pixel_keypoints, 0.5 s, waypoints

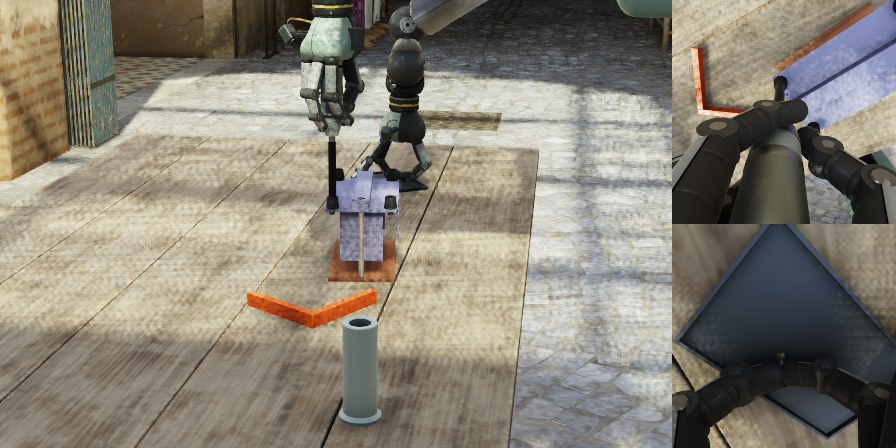R 130 -87 2220, -3 95 31, -93 -14 33, 0, tips 0 -8 128, 23 90 139, 0 4 130, -23 97 134. L -3 -158 1608, 1 96 28, 66 -22 72, 24, tips 0 16 144, 23 6 143, 0 -26 148, -23 6 142. Camera 568, -1 -96 -29

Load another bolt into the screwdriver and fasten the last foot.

R566349500567436500558434500t500502499i500504496m500496497r500498502 L496222500503342496490347503t500480490i500502499m500522494r500502499
